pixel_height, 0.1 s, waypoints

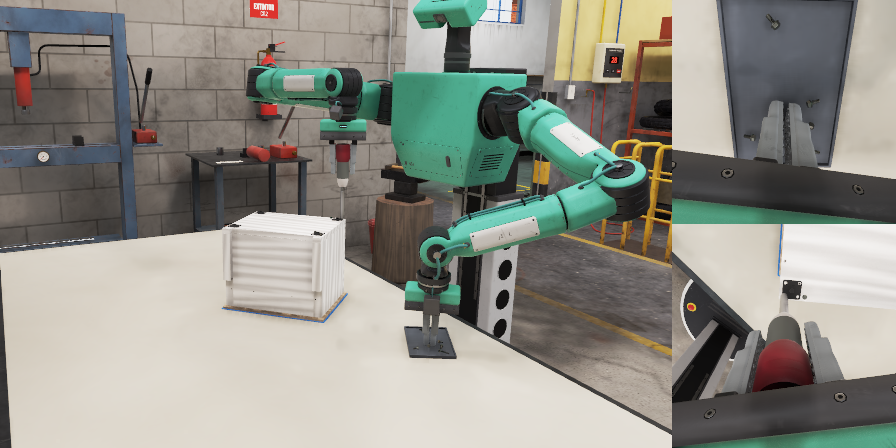R 21 229 1511, 1 100 -1, -100 1 3, 36. L 209 543 1208, 1 100 7, 98 0 -19, 3. Base. Camera 559, 0 24 97, 100 -2 0

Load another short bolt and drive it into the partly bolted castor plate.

R342169327502500501491 L428337017499500500501 B500500500
